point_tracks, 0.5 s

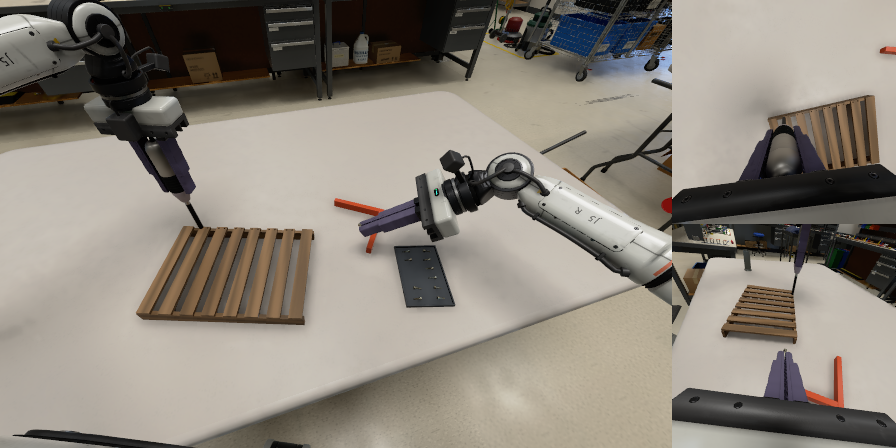R 63 8 553, -81 32 49, 10 -74 66, 2. L -314 -77 539, 1 68 74, 99 8 -8, 36. Base. Head 6 48. Camera 508, 0 -67 -74
0: (423.2, 206.5, 0.495)
1: (365.8, 231.1, 0.546)
2: (366.1, 223.0, 0.561)
10: (144.7, 127.4, 0.450)
11: (189.9, 184.9, 0.536)
12: (163.3, 183.1, 0.541)
base: (0.000, 0.000, 0.000)
head: (0.111, 0.838)

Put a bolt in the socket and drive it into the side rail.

0: (418.3, 205.4, 0.505)
1: (359.2, 225.1, 0.548)
2: (359.7, 217.9, 0.562)
10: (146.6, 130.0, 0.455)
11: (182.3, 186.0, 0.543)
12: (172.6, 185.2, 0.544)
